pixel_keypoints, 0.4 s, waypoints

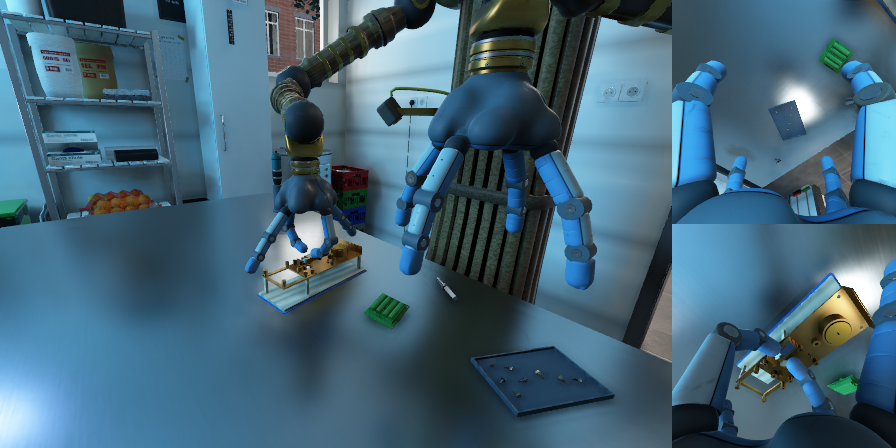R -60 68 697, 1 96 29, 72 19 -67, 20, tips 0 -20 163, 146 0 158, 0 19 163, -145 0 158. L 165 16 377, -1 95 31, -59 -26 76, 195, tips 0 110 179, 110 0 179, 0 -110 179, -110 0 179. Base. Camera 345, 1 -95 -32

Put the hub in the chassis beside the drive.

R470449487466525493480533482t500495500i500500500m500505500r500500500 L650366501567487500738567500 B500500500
